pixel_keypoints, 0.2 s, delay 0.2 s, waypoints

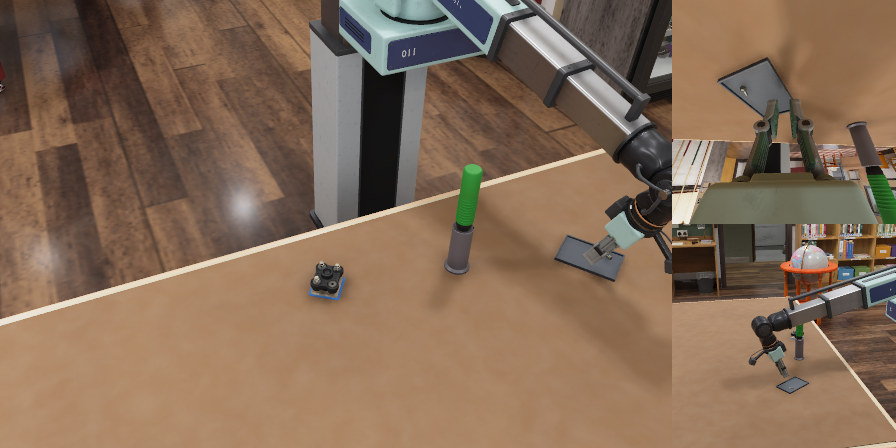R 478 54 1198, -24 49 84, -80 39 -45, 15. Base. Camera 879, 0 -75 -66

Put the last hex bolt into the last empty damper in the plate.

R819491523781524524769534526 B500499500
